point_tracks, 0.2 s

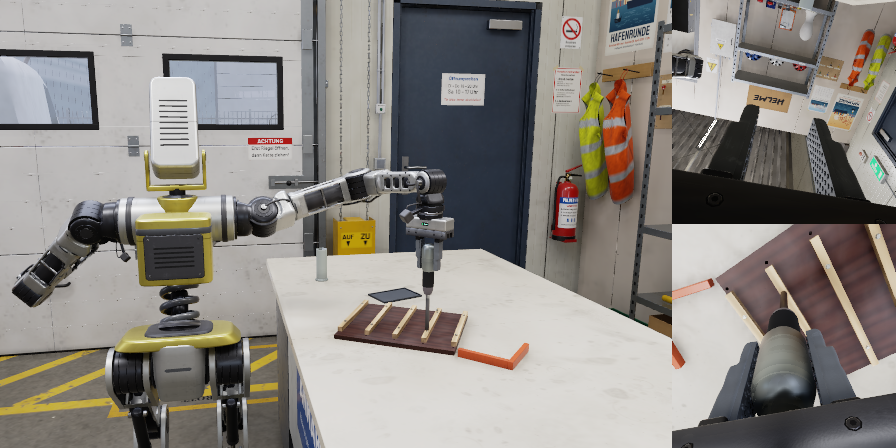R 234 102 1360, 1 98 18, -78 -10 61, 36. L -559 19 1776, 98 -5 19, -19 -17 97, 40. Base. Camera 1301, 0 -98 -17
0: (428.9, 216.4, 1.339)
1: (437.6, 265.0, 1.343)
2: (418.1, 261.7, 1.377)
10: (127.2, 230.7, 1.754)
11: (166.5, 227.2, 1.805)
12: (164.5, 230.6, 1.748)
base: (0.000, 0.000, 0.000)

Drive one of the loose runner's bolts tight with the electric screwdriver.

0: (429.2, 218.6, 1.339)
1: (435.7, 266.9, 1.347)
2: (419.7, 264.0, 1.375)
10: (127.4, 230.5, 1.754)
11: (166.7, 227.2, 1.805)
12: (164.8, 230.5, 1.748)
